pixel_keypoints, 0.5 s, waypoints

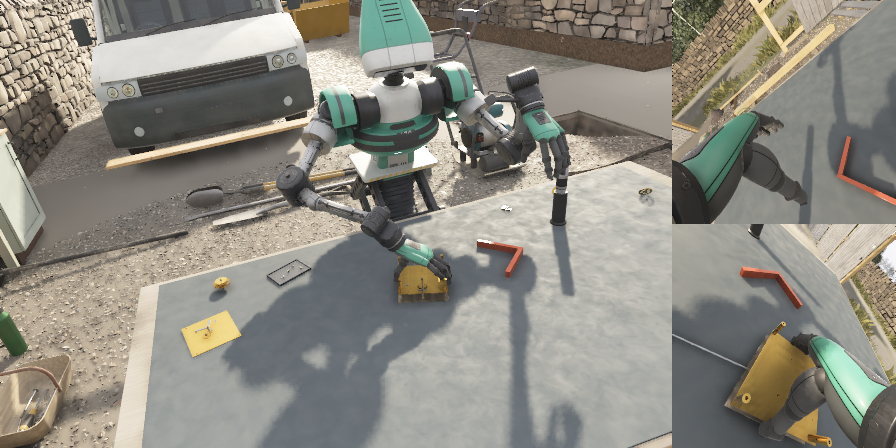R 232 149 1309, 14 87 47, 98 -7 -17, 96, tips 15 -20 118, 20 118 116, 4 116 119, -13 117 115, -28 110 98. L 515 -148 1228, 14 87 48, -26 -43 86, 96, tips 15 12 123, 21 -106 124, 4 -106 125, -13 -107 122, -28 -104 102. Base. Camera 1563, -14 -87 -47

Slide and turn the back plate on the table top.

R558525514541575525581584502t500515504i500489504m500495501r501493503l500500500 L702344500686401500714424500 B500500500
